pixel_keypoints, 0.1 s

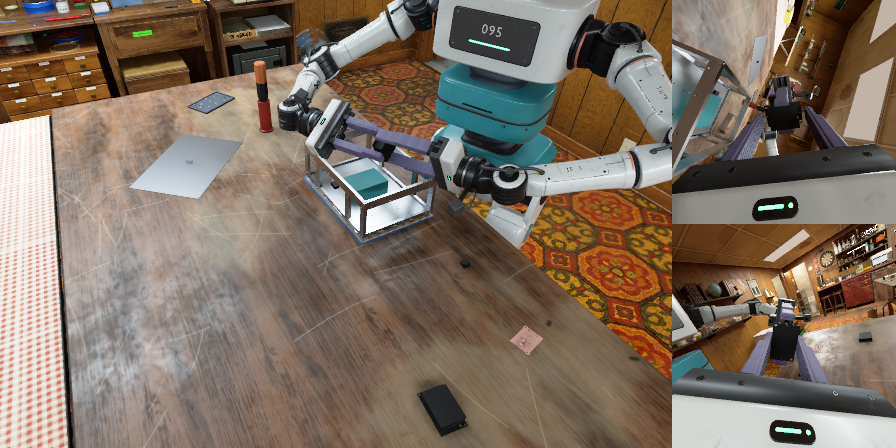R 101 -166 985, 81 36 -47, -49 85 -20, 43. L 111 -163 979, -81 -35 48, -33 -40 -85, 76. Base. Camera 1522, 0 -76 -65

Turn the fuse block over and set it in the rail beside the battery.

R501360500552368499540397501 L602408500547373518554395483 B500500500
